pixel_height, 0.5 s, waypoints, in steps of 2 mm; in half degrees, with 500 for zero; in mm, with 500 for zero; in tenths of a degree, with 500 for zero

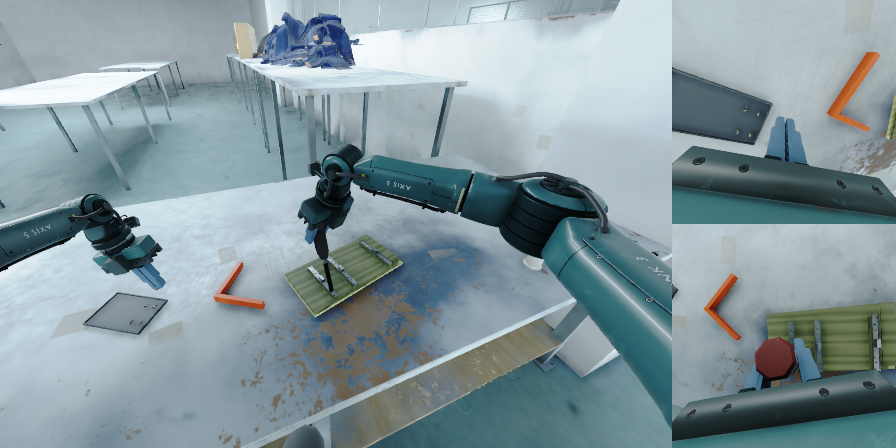R -48 366 479, -29 93 24, 71 5 70, 30. L -429 465 418, 26 97 0, 96 -26 5, 2. Base. Camera 1298, 0 57 82, 100 0 0

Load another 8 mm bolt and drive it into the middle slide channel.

R309229465485499489471 L198276428474450449499 B500500500
